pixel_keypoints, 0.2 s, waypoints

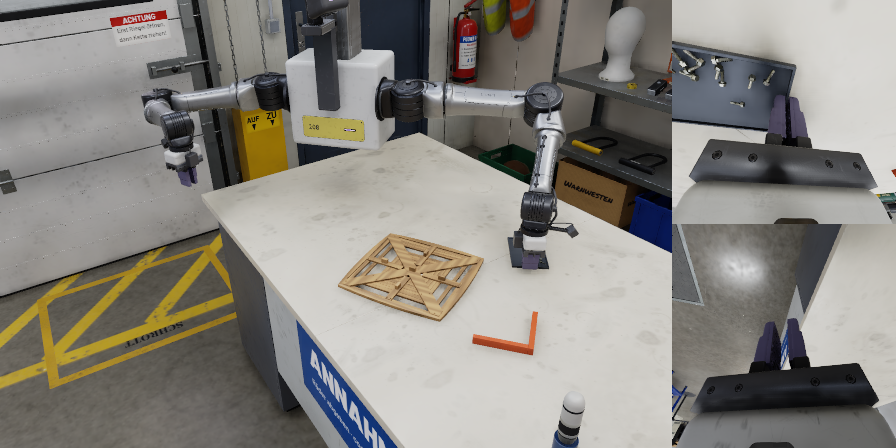R -439 -131 1656, 7 86 51, 60 -44 67, 13. L 522 106 1494, 7 86 50, -17 50 -85, 3. Base. Camera 896, -6 -86 -51

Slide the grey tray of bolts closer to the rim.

R345376501349436501357429501 L695500503691559505690554501 B500500500
